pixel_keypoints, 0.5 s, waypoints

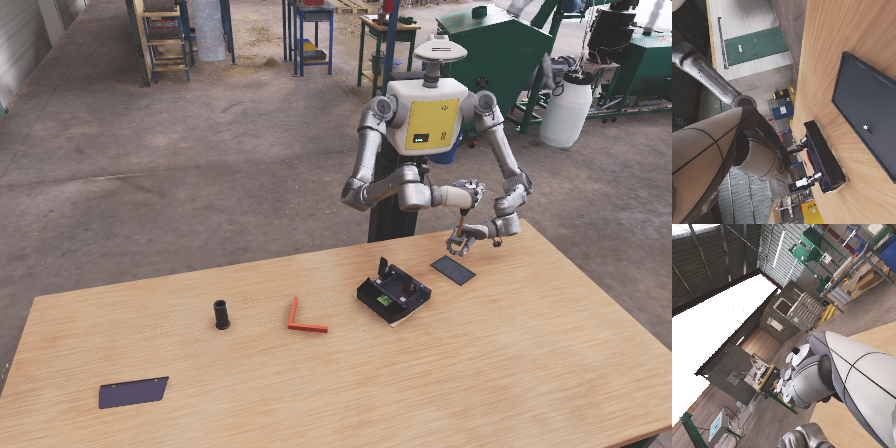R 448 -127 1368, 72 -39 58, 70 41 -58, 0, tips 22 62 116, 21 39 76, 6 37 75, -10 34 69. L 427 105 1606, -61 70 -37, 78 46 -43, 0, tips 19 -46 123, 20 -57 124, 7 -48 69, -11 -46 61. Base. Camera 1892, 4 -81 -58

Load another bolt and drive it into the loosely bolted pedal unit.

R622471562635448563641450564t501507496i501508485m500509487r499511490 L633511497618542490613538491t501495498i501505498m500500500r500500500 B500500500
